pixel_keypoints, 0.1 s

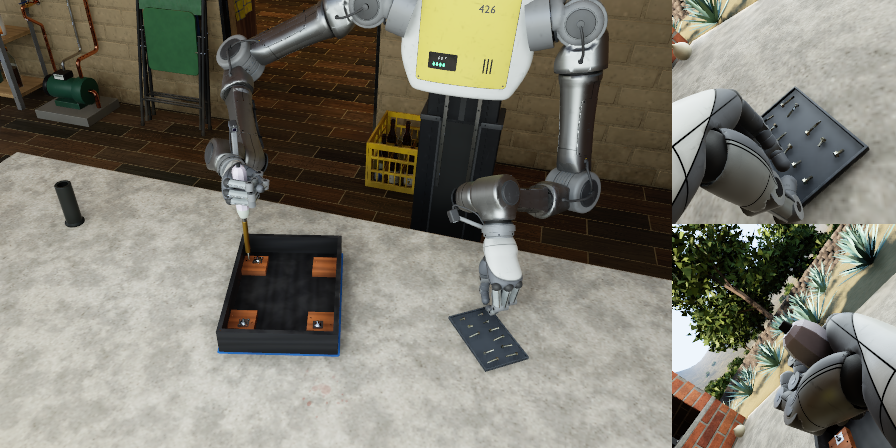R -134 -70 1158, 88 25 -40, -47 49 -73, 0, tips 23 65 114, 22 44 70, 6 43 70, -11 39 65. L 315 170 1178, -4 81 58, -15 -58 80, 0, tips 18 -39 123, 19 -62 124, 7 -46 80, -11 -43 71. Base. Camera 863, 0 -81 -59

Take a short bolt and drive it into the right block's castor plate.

R387428499436444500431451500t501504498i500506493m499507494r499507492 L662554500648615500651625500t500500500i500500500m500500500r500500499
